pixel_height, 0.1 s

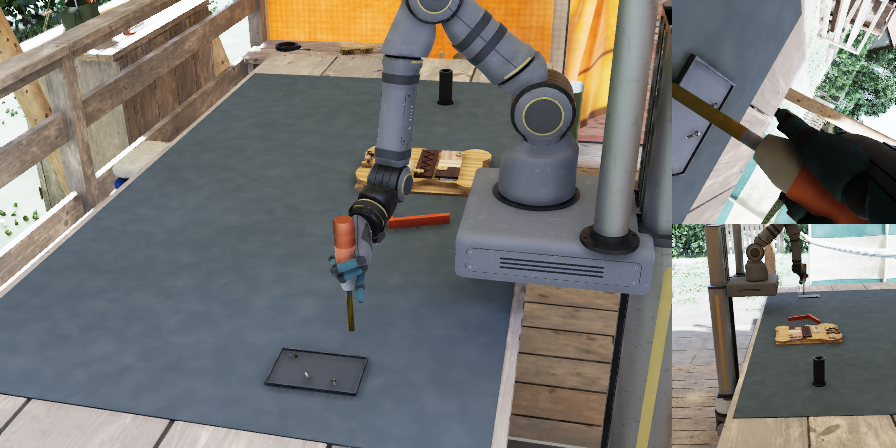R -50 690 1154, -85 42 -31, 36 4 -93, 0, tips 58 79 66, 17 26 67, 4 21 56. Base. Camera 831, -2 46 89, 100 4 0

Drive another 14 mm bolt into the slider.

R319285137500498503500t496501502i501499493m501503495
